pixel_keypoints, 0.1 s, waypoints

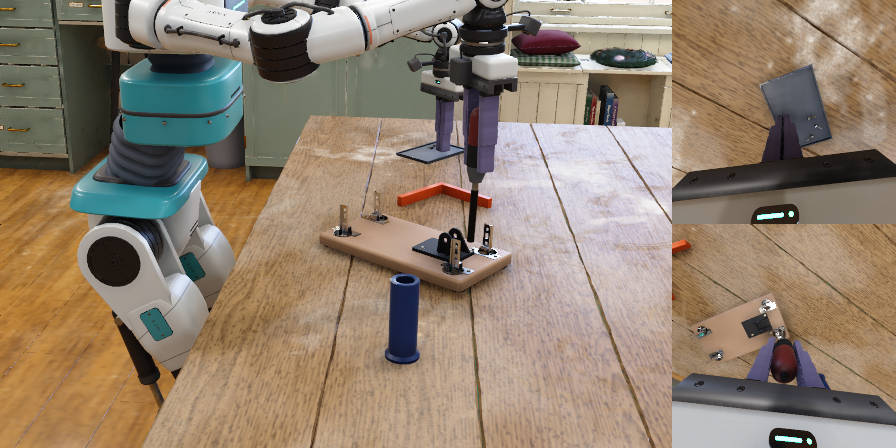R 217 -97 1377, 3 93 37, 33 34 -88, 33. L 248 -182 2099, -1 94 35, -53 -30 79, 2. Base. Camera 619, 1 -93 -36

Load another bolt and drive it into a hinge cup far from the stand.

R638249503633363493639368514 L601297490596376480599378481 B499500500
